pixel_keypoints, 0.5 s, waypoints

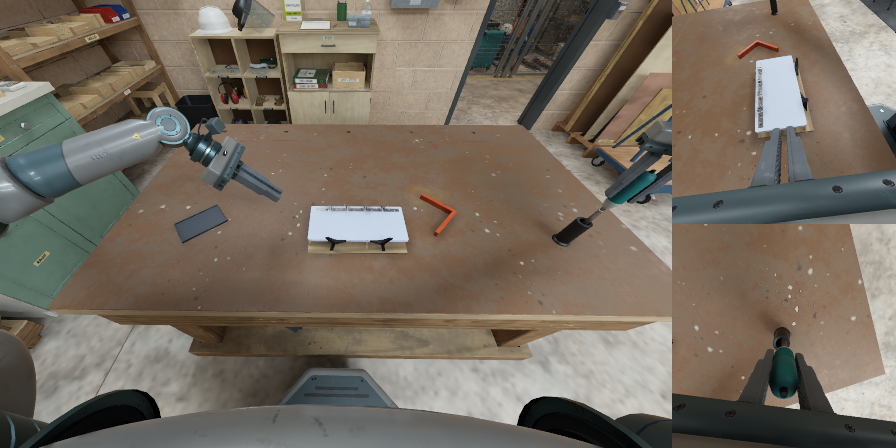R 722 -75 575, -1 65 76, 86 39 -32, 32. L -162 -80 611, 71 46 54, -1 77 -64, 9. Base. Camera 592, 0 -64 -77

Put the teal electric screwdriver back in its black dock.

R831398515773456504784461521 L397415500438462495440448504 B500500500
